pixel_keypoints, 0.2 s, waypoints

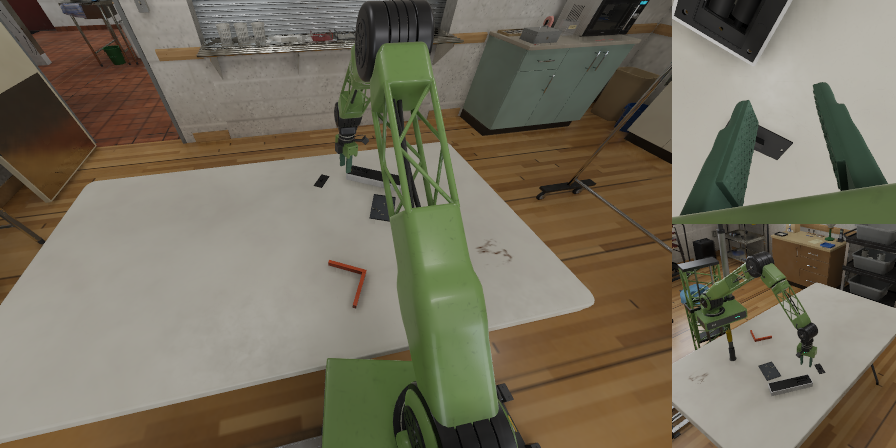R 41 -245 1116, -1 67 75, 45 67 -59, 45. Base. Head 2 48. Camera 747, 0 -67 -74

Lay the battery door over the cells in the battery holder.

R500380497496413492504422503 B500500500
